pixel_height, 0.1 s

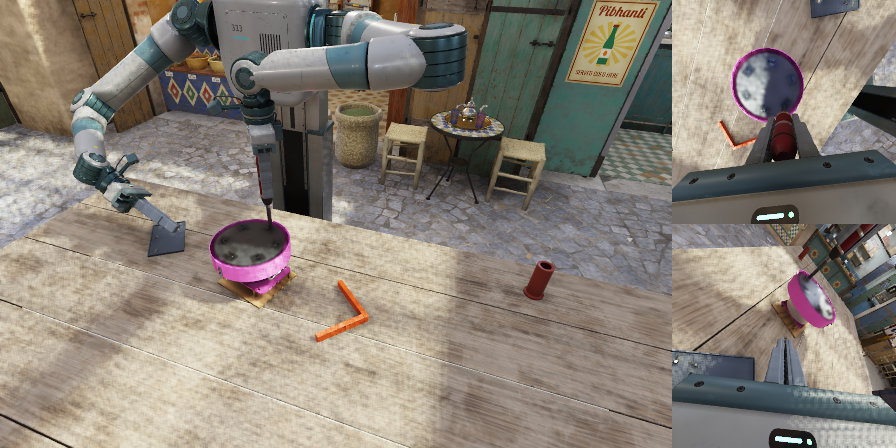R -425 602 800, 81 49 -31, 1 -55 -84, 3. L -154 452 754, 0 100 1, -27 -1 96, 30. Base. Camera 698, 1 59 81, 100 -2 0

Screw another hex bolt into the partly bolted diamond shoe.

R174231095525513467503 L266188244500500500490 B500500500
